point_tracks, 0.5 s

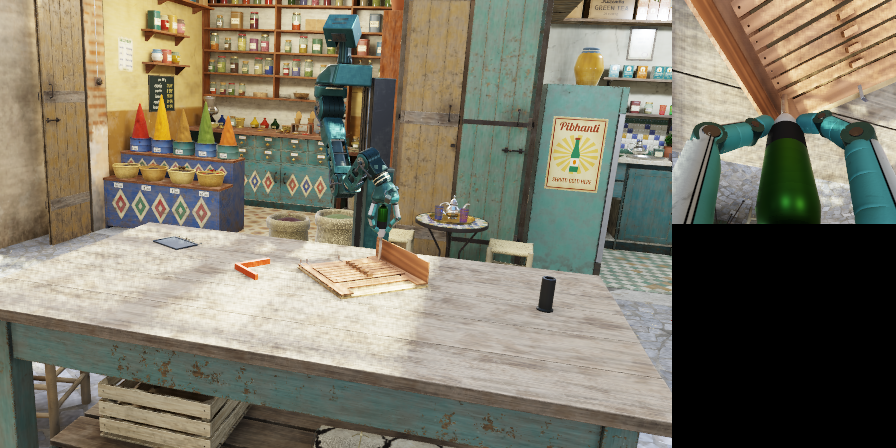R 160 14 1988, -6 97 24, -88 -17 45, 25, tips 0 -20 151, 19 11 151, -18 11 151. Base. Camera 605, 5 -97 -23
0: (384.1, 192.8, 1.959)
1: (387.3, 228.0, 1.977)
2: (375.3, 225.8, 1.998)
3: (0.000, -0.020, 0.151)
4: (0.019, 0.011, 0.151)
5: (-0.018, 0.011, 0.151)
base: (0.000, 0.000, 0.000)

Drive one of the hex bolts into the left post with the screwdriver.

0: (383.8, 192.7, 1.962)
1: (385.0, 227.6, 1.983)
2: (377.0, 226.1, 1.997)
3: (0.002, 0.005, 0.137)
4: (-0.016, -0.011, 0.124)
5: (0.016, -0.001, 0.128)
